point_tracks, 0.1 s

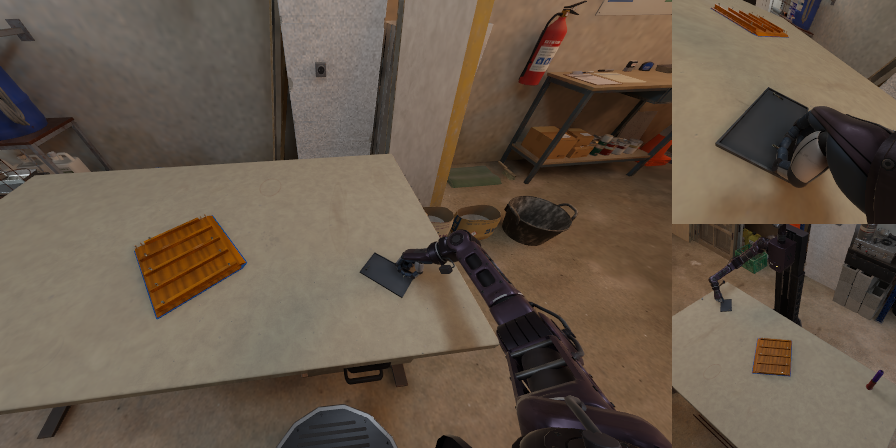R 214 161 719, -19 84 51, -78 -45 44, 0, tips 15 34 90, 16 44 91, 5 37 57, -8 34 51, -18 33 46. Base. Head -5 45. Camera 632, 0 -70 -71
0: (417.8, 244.2, 0.657)
1: (406.3, 276.2, 0.714)
2: (400.5, 272.7, 0.723)
3: (0.015, 0.034, 0.090)
4: (0.016, 0.044, 0.091)
5: (0.005, 0.037, 0.057)
6: (-0.008, 0.034, 0.051)
7: (-0.018, 0.033, 0.046)
base: (0.000, 0.000, 0.000)
head: (-0.091, 0.794)

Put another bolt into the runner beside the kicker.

0: (418.7, 242.0, 0.650)
1: (407.0, 274.5, 0.707)
2: (401.1, 271.0, 0.716)
3: (0.015, 0.036, 0.089)
4: (0.016, 0.042, 0.090)
6: (-0.008, 0.035, 0.050)
7: (-0.018, 0.034, 0.046)
